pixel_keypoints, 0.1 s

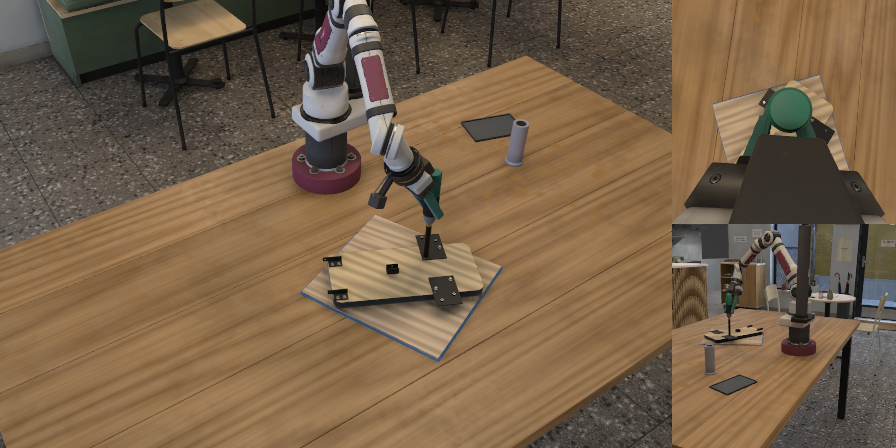R 188 -32 1389, 41 46 79, 58 53 -62, 30. Camera 1045, 0 -76 -65

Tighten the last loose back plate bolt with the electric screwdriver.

R574424498590467492597475505
